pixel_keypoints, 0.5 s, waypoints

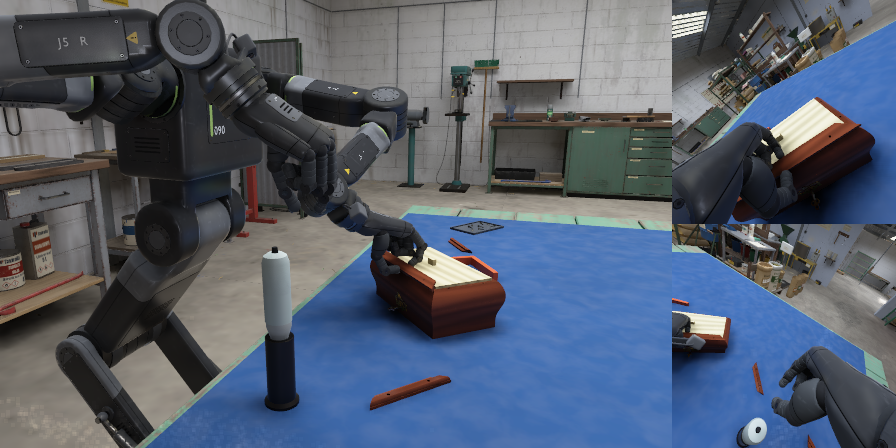R -36 -27 618, 5 88 47, 98 4 -18, 7, tips 15 31 124, 15 63 126, 6 43 74, -10 40 66, -21 39 59. L 131 90 958, 28 91 29, -90 36 -26, 9, tips 18 -30 106, 18 -64 108, 6 -45 62, -10 -43 56, -22 -42 51. Base. Camera 401, -1 -97 -24

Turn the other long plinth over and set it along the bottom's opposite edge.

R461321500458465500482466499t500500500i500500500m500500500r500501499l500500500 L550482500559574499575563501t499505500i499495500m500501507r500503505l500501503 B500499500
